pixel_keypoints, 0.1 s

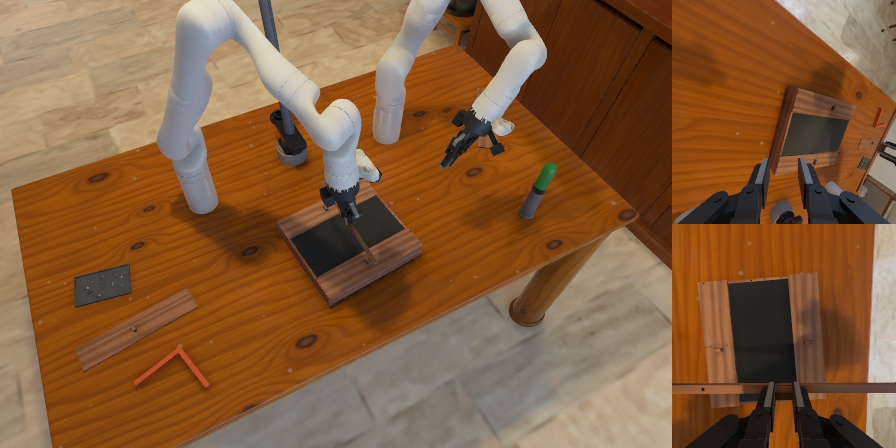R 26 -26 1206, 8 54 84, 46 72 -51, 17. L 303 -173 1294, -44 68 58, -58 27 -77, 30. Camera 1966, 1 -58 -82

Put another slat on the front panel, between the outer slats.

R496453512495493505499502512 L654345515624402518631395517
